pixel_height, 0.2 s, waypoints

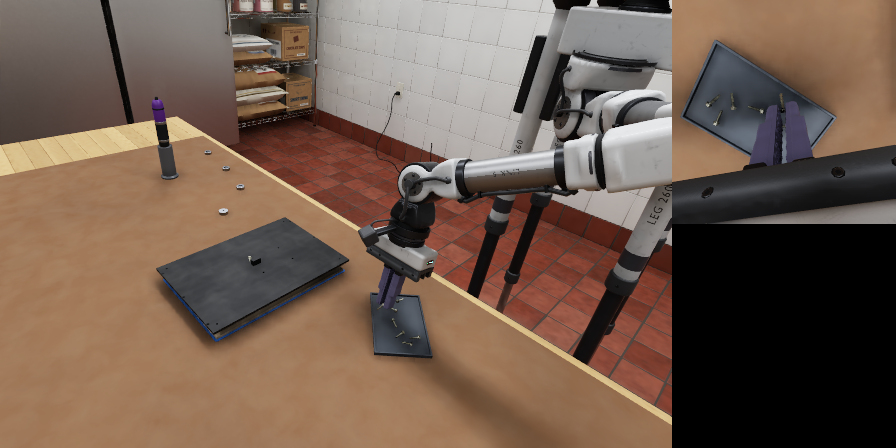R 118 492 548, -17 97 -16, -69 0 73, 6. Base. Camera 529, 3 52 85, 100 -6 0

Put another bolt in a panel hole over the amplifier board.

R380287057507493492497
